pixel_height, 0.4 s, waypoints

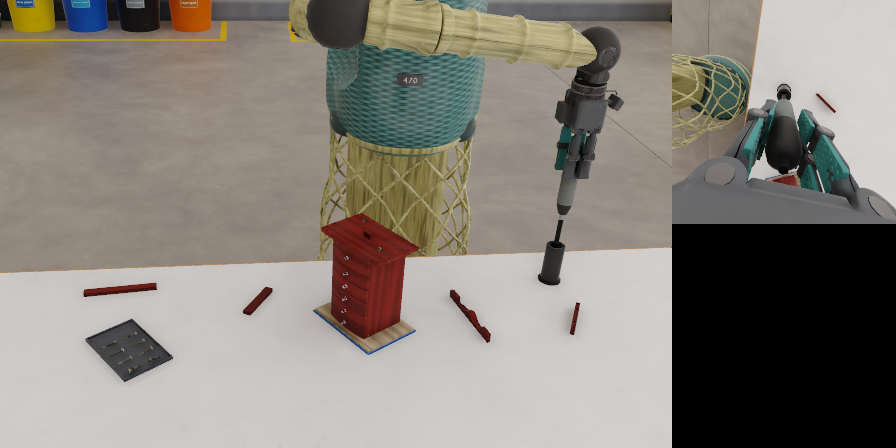R 487 584 1316, 0 100 0, 7 0 -100, 30. Base. Camera 854, 1 49 87, 100 -3 0

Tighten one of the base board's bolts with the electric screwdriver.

R588087431500500500490 B500500500
